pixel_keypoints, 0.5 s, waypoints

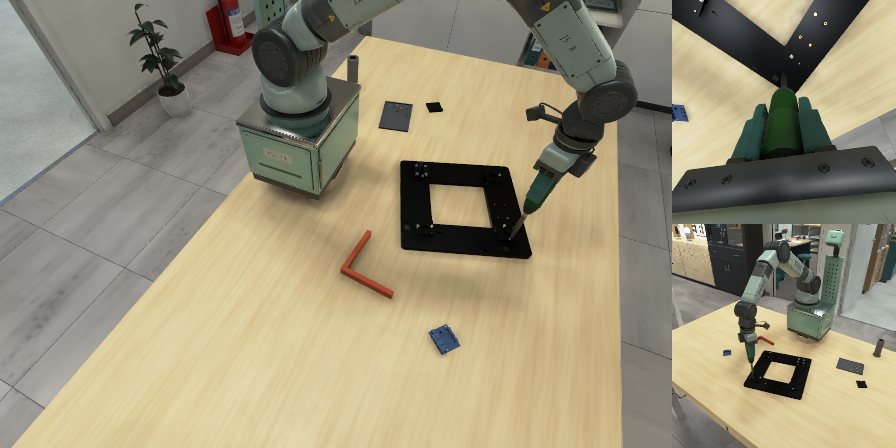R 417 -69 738, 1 61 79, 77 -51 38, 34. Camera 743, -1 -61 -79

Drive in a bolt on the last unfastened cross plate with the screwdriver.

R732379502699452511704444493
